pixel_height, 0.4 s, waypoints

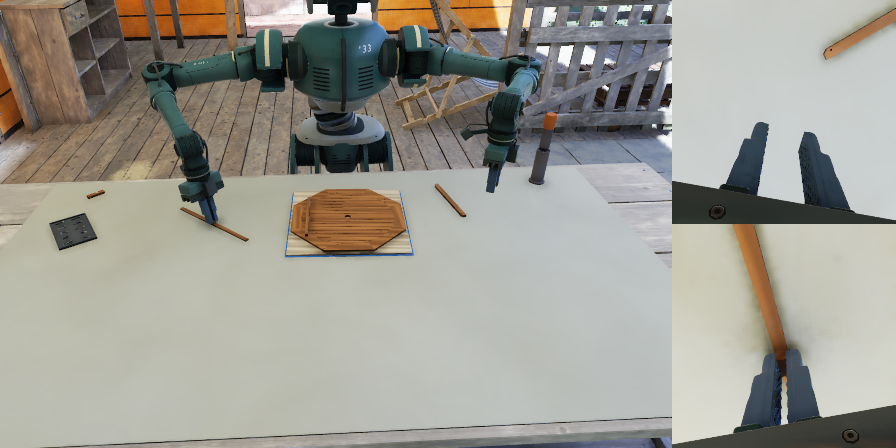R -356 773 1201, 16 98 -13, 61 0 79, 7. L 390 650 1151, -1 100 1, 47 0 89, 28. Base. Camera 793, -1 55 83, 100 1 0

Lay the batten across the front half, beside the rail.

R214208050500487500494 L492184143 B500500500
